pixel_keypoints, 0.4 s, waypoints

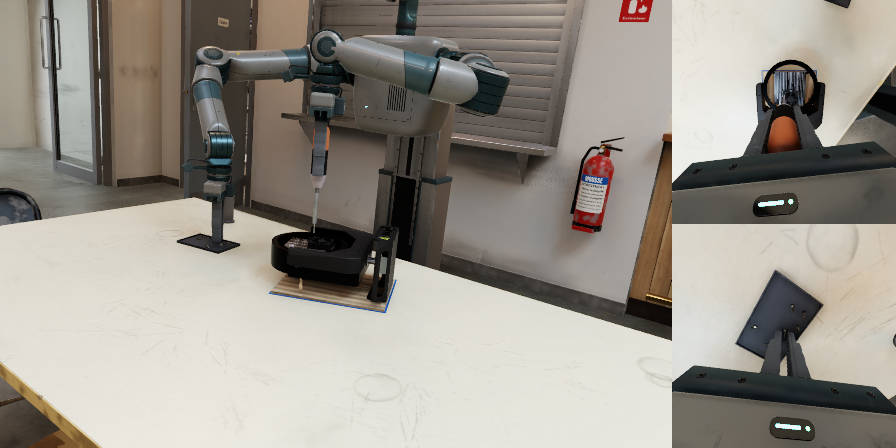R -335 36 1526, -8 96 27, 6 -26 96, 10. L -38 -123 1205, -8 96 26, 8 -26 96, 35. Base. Camera 475, 8 -96 -26

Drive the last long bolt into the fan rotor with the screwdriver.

R382458501380522500383517500 L486334500483414496481418504 B500500500
